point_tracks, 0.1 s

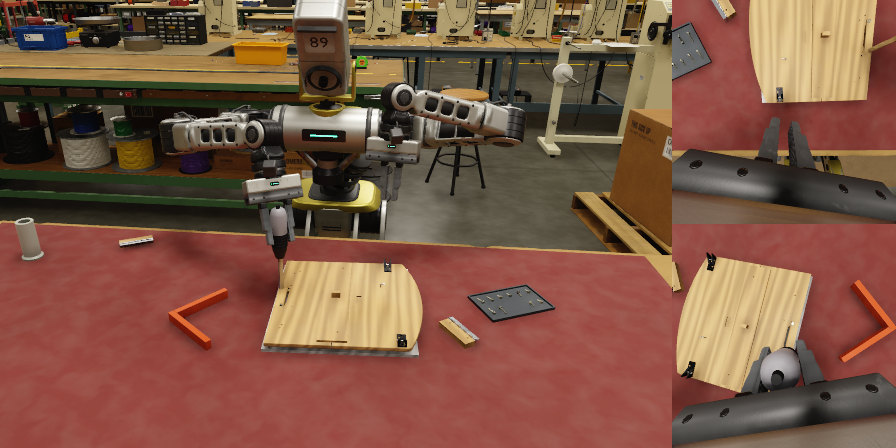R -112 27 1095, 16 99 2, -92 16 -35, 33. L 118 -66 1200, -7 97 23, -95 -13 27, 14. Base. Camera 628, 0 -91 -42
0: (269.7, 177.3, 1.092)
1: (291.9, 234.2, 1.104)
2: (266.6, 238.6, 1.085)
10: (393.4, 138.3, 1.172)
11: (381.0, 192.3, 1.205)
12: (395.9, 194.1, 1.195)
base: (0.000, 0.000, 0.000)

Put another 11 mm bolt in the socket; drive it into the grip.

0: (270.3, 181.6, 1.094)
1: (290.2, 238.7, 1.105)
2: (269.5, 242.3, 1.090)
10: (393.4, 138.6, 1.172)
11: (380.9, 192.6, 1.204)
12: (395.9, 194.3, 1.195)
